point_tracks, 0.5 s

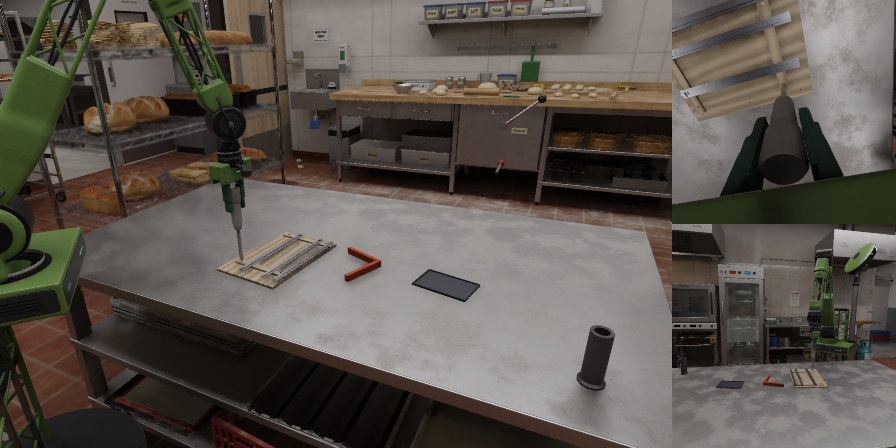R -280 -40 1249, 3 93 37, -55 33 -77, 34. Base. Camera 601, -3 -93 -38
0: (229.9, 166.9, 1.204)
1: (241.7, 205.8, 1.270)
2: (227.7, 211.7, 1.228)
base: (0.000, 0.000, 0.000)

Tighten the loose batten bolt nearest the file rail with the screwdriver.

0: (229.7, 168.3, 1.205)
1: (238.7, 208.3, 1.262)
2: (231.0, 211.6, 1.239)
